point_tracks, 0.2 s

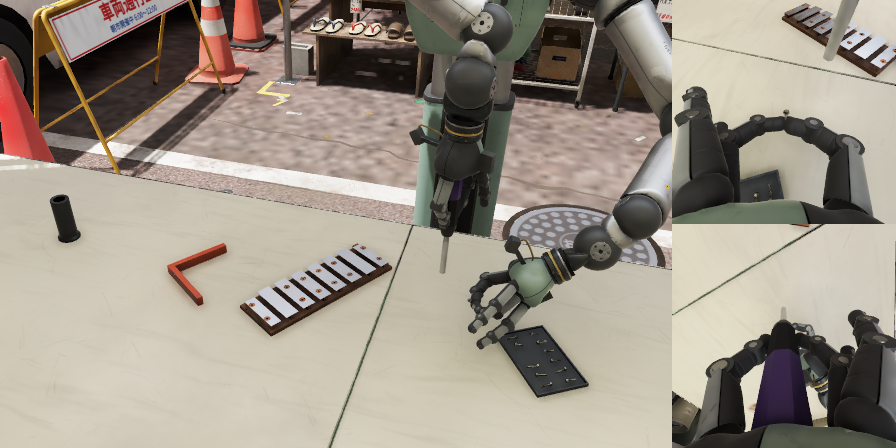R 195 -18 1063, -2 82 57, 62 -44 65, 22, tips 0 -21 144, 23 77 145, 0 18 145, -23 78 145. L 241 145 1120, -85 45 28, 3 -48 88, 0, tips 0 9 128, 23 -89 140, 0 -5 130, -23 -77 145. Base. Camera 808, 1 -83 -56
0: (459.6, 149.4, 0.995)
1: (443.8, 217.8, 1.049)
2: (456.2, 207.3, 1.077)
3: (0.000, -0.021, 0.144)
4: (0.023, 0.077, 0.145)
5: (0.000, 0.018, 0.145)
6: (-0.023, 0.078, 0.145)
10: (533.3, 275.7, 1.087)
11: (469.5, 301.2, 1.129)
12: (471.3, 307.9, 1.111)
13: (0.000, 0.009, 0.128)
14: (0.023, -0.089, 0.140)
15: (0.000, -0.005, 0.130)
16: (-0.023, -0.077, 0.145)
base: (0.000, 0.000, 0.000)

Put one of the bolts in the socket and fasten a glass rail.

0: (459.7, 146.3, 0.991)
1: (445.7, 212.9, 1.051)
2: (454.6, 206.5, 1.068)
3: (0.000, 0.003, 0.133)
5: (0.000, -0.017, 0.125)
10: (517.5, 282.9, 1.124)
11: (449.7, 290.9, 1.145)
12: (451.5, 297.7, 1.128)
13: (0.000, 0.005, 0.125)
15: (0.000, -0.002, 0.130)
